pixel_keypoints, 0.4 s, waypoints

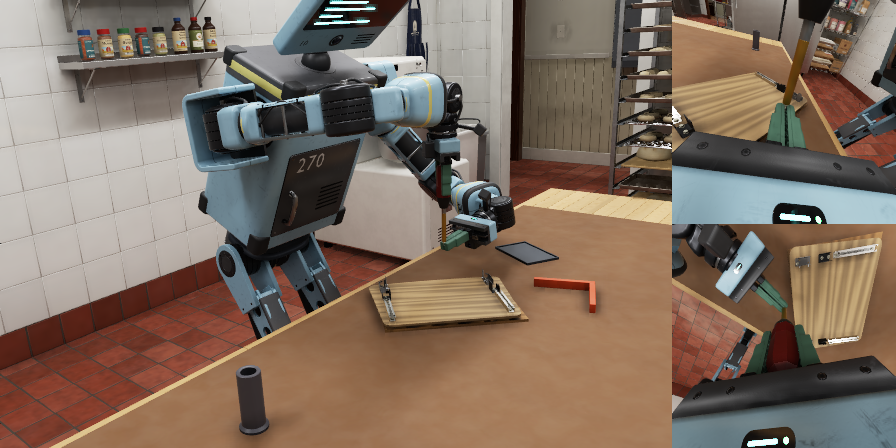R 250 -83 1479, 7 95 29, 13 28 -95, 30. L 267 50 1527, -75 38 -54, -63 -18 76, 2. Base. Camera 1352, -6 -96 -29

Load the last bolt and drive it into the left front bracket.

R605369501604445491609447512 L641501500607528498612530502 B500500500
